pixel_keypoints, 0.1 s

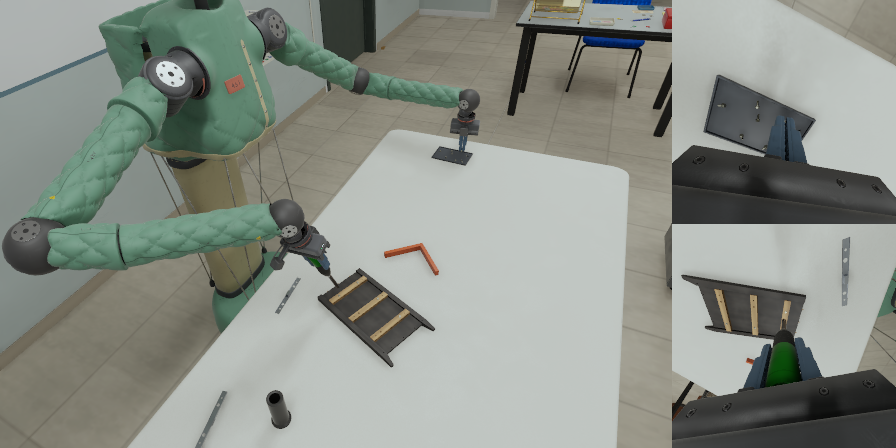R -44 102 1141, 34 55 76, -85 -16 50, 31. L 529 -321 1824, 7 76 64, 95 15 -28, 2. Camera 1011, -8 -76 -65

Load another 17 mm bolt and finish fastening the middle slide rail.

R464521499486557506479554493 L629338491626377492624376490
